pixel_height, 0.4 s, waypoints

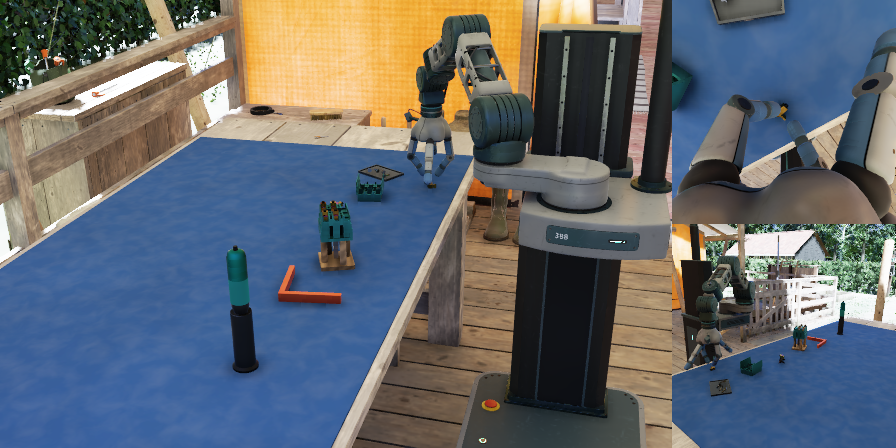R 242 776 2149, 1 100 0, 99 -1 -17, 20, tips 0 -20 157, 124 0 138, 0 19 158, -124 0 139. Base. Camera 823, -1 40 92, 100 3 0

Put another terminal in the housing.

R429180016501501500501t500500501i500500501m500500500r500500500 B500500500
